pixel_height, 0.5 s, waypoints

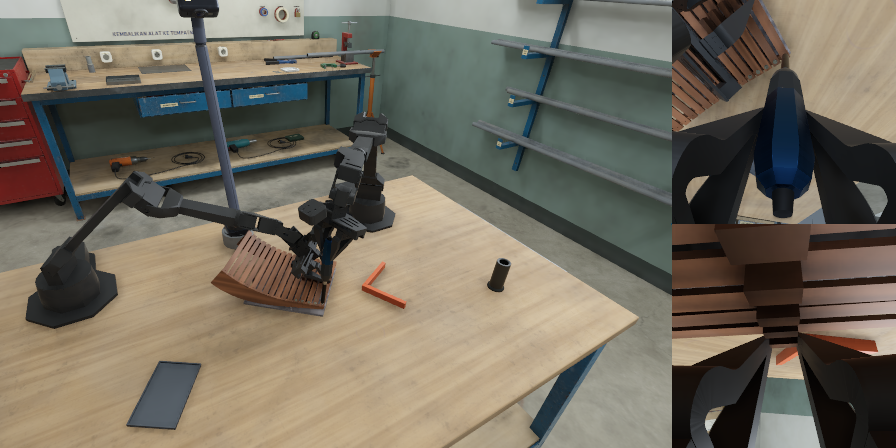R 5 700 806, 69 71 -13, 18 0 98, 17. L 1 551 719, -21 96 -17, 71 3 -70, 27. Camera 751, 2 54 84, 100 -4 0

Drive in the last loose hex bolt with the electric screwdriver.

R327276051500500500490 L326253198500500500490
